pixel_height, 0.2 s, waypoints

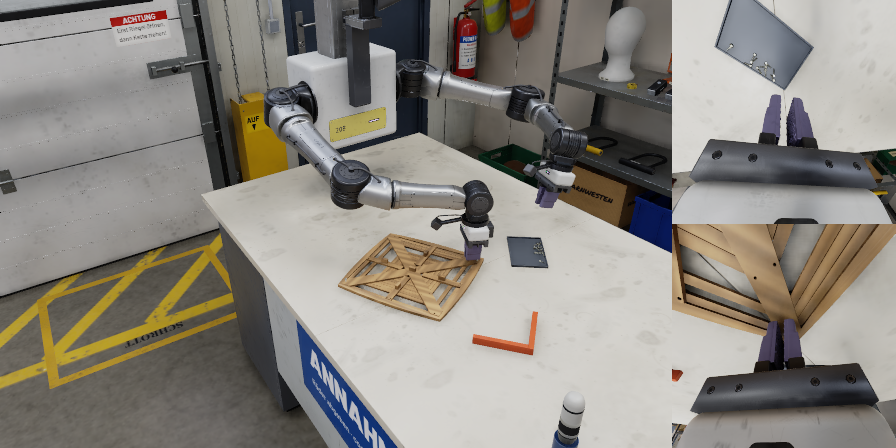R 319 860 1263, 0 100 1, -5 -1 100, 6. L 534 764 1361, -25 97 -6, -22 0 97, 12. Base. Camera 896, -3 51 86, 100 6 0

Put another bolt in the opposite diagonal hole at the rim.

R471253034500500500494 L544201132 B500500500
